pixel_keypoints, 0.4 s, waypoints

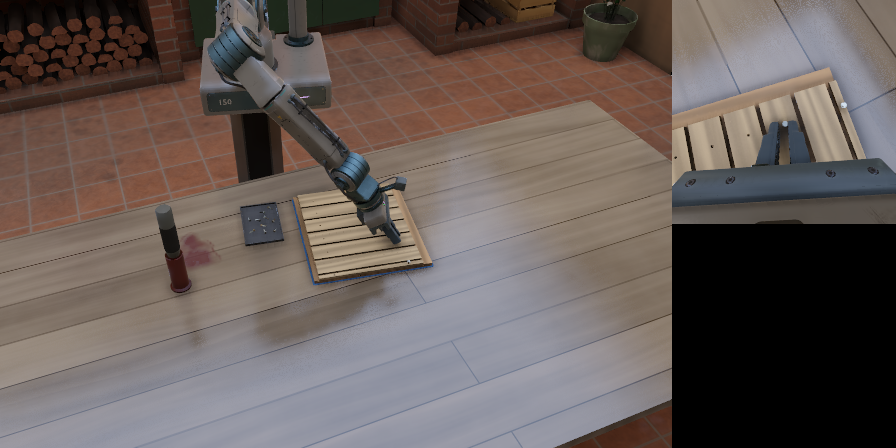R 143 29 1570, 50 65 57, -1 66 -75, 10. Base. Camera 1097, 0 -75 -66

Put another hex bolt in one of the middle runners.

R527451490542498495544511495 B500500500
